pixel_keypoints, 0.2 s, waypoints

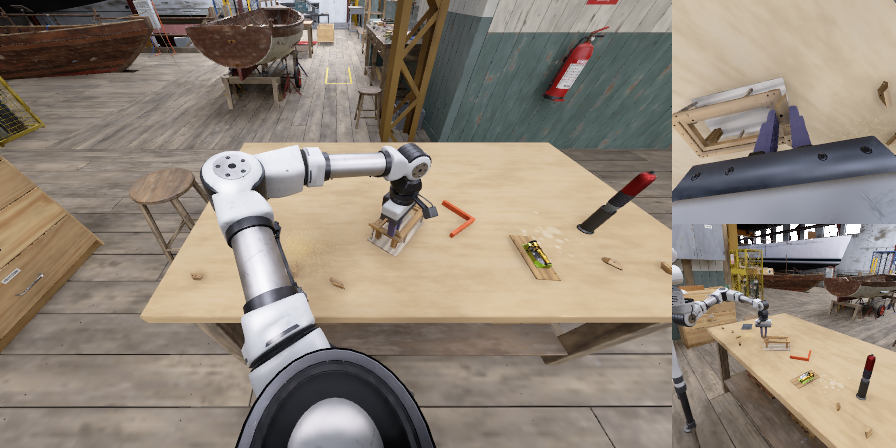R 169 17 658, 1 69 72, -66 55 -52, 16. Base. Head 0 46. Camera 592, 0 -69 -72

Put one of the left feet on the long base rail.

R565463507559506503555513510
